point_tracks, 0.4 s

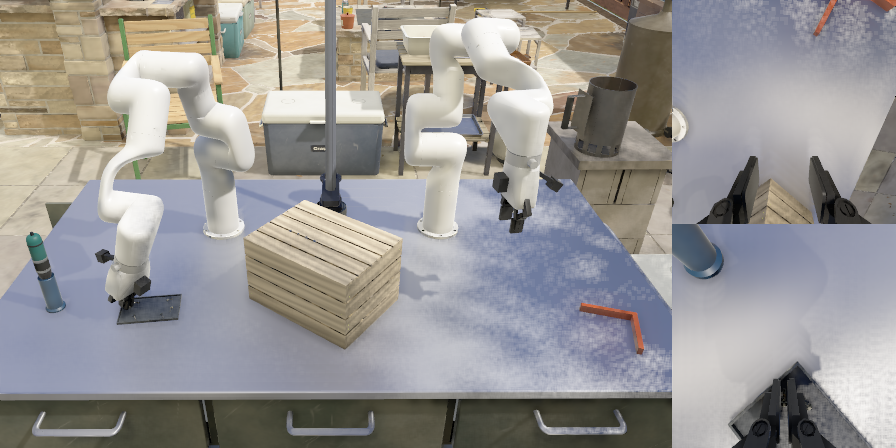R -527 189 1470, -31 67 67, 55 -44 71, 6. L 417 -15 1389, 0 85 53, 18 52 -83, 50. Camera 976, 0 -85 -53
0: (129.2, 268.3, 1.389)
1: (121.3, 300.9, 1.460)
2: (129.7, 295.3, 1.479)
10: (519.2, 171.8, 1.325)
11: (517.0, 224.7, 1.359)
12: (504.3, 209.4, 1.418)

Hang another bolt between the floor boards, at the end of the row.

0: (129.2, 265.9, 1.387)
1: (121.3, 298.5, 1.458)
2: (129.5, 293.2, 1.476)
